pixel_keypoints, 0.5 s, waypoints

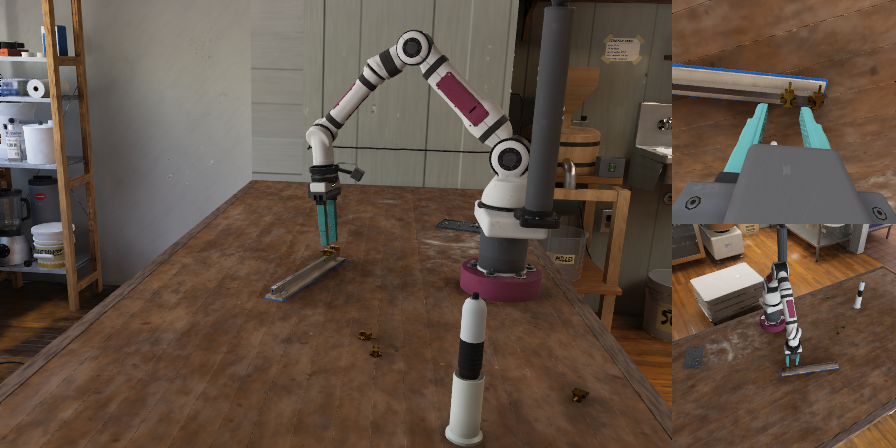R -16 34 1462, 7 98 21, 42 -22 88, 36. Camera 470, 2 -97 -25

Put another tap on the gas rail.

R512447375514538371513524390
